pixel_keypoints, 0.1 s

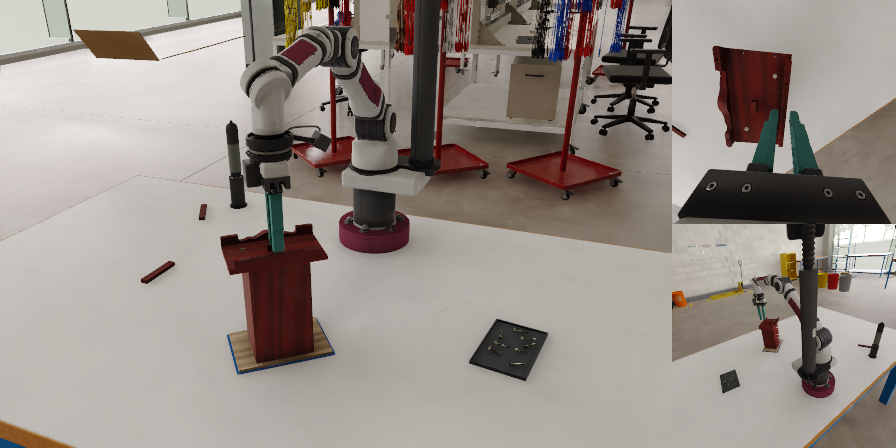R -94 26 970, 2 91 40, 30 38 -88, 16. Camera 649, -2 -91 -41

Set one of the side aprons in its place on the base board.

R435409499437511500442524500
